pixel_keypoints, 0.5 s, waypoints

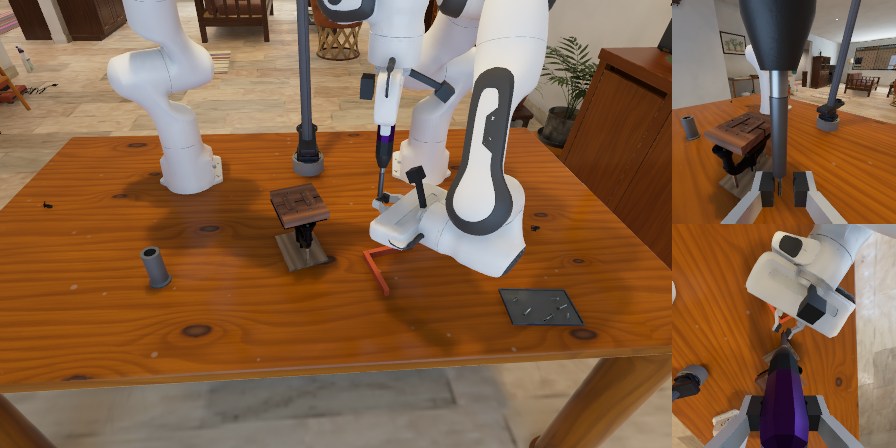R 95 -188 731, -2 79 61, -19 60 -78, 32. L 100 -49 837, -76 -41 50, 65 -47 60, 15. Camera 669, 1 -78 -63

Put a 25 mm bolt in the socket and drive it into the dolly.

R556240496550335493547349501 L598502497553462498544473498
